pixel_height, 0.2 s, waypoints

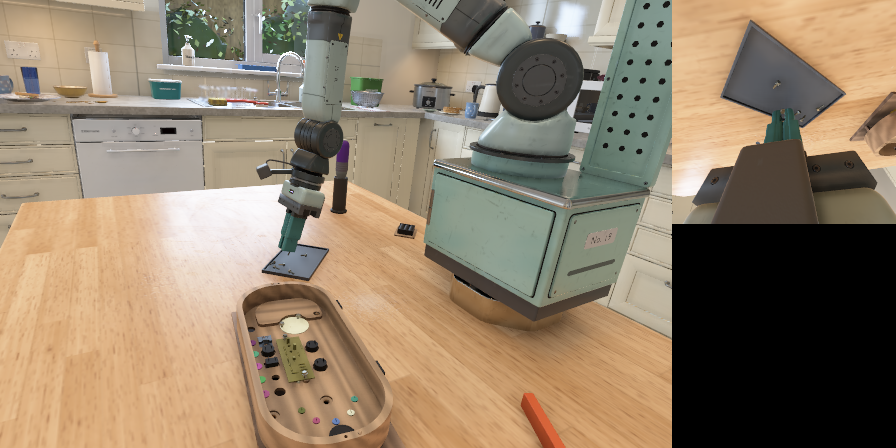R -76 333 764, -22 96 -18, 52 -4 -85, 5. Camera 370, 2 35 94, 100 -7 0

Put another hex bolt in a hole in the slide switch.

R287242039512502483501
